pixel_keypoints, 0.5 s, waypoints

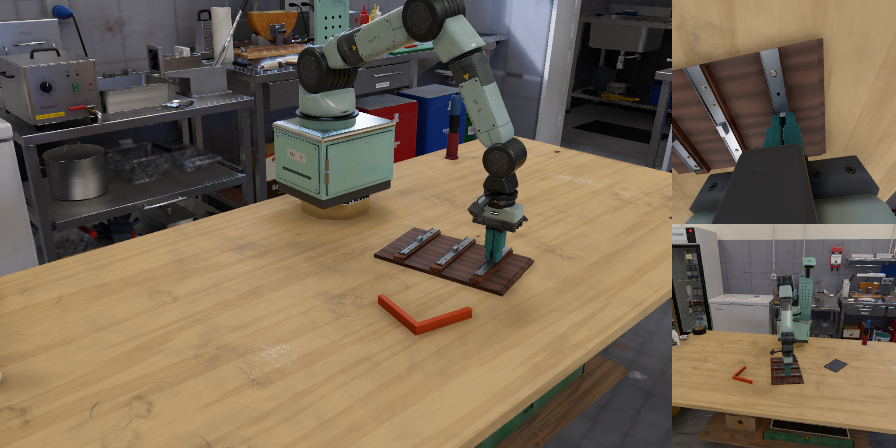R 346 67 1382, 0 91 41, 82 24 -53, 7. Camera 647, 0 -92 -40

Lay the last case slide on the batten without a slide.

R661470501651543499659547502
